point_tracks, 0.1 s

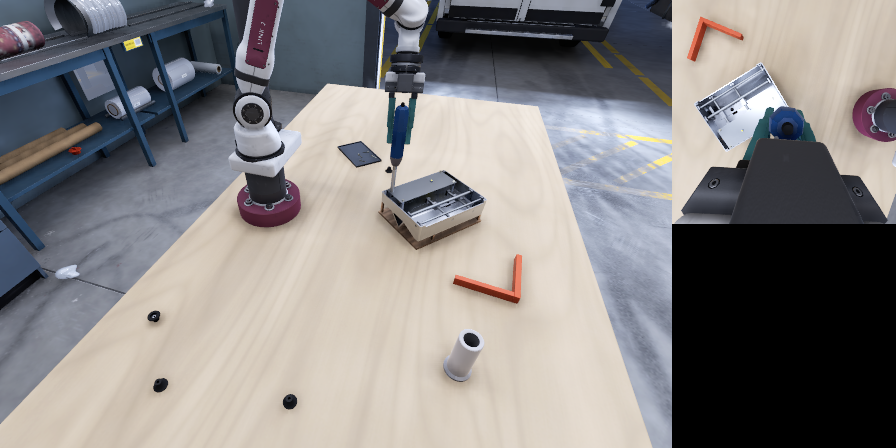R 144 -196 770, -4 93 36, -99 -8 10, 29. Camera 591, 0 -75 -66
0: (403.3, 80.9, 0.727)
1: (408.5, 138.1, 0.767)
2: (386.8, 137.0, 0.772)

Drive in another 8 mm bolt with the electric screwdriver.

0: (403.8, 79.8, 0.726)
1: (402.5, 136.8, 0.768)
2: (393.6, 136.3, 0.770)
